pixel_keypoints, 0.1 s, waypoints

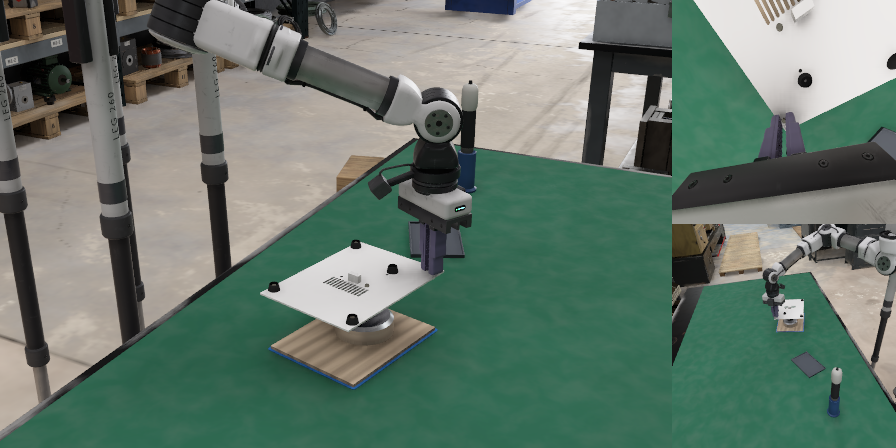R 140 58 1248, 2 91 40, -54 -33 78, 7. Base. Camera 670, -1 -92 -40

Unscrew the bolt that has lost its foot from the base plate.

R598443500599560502591553497 B500500500
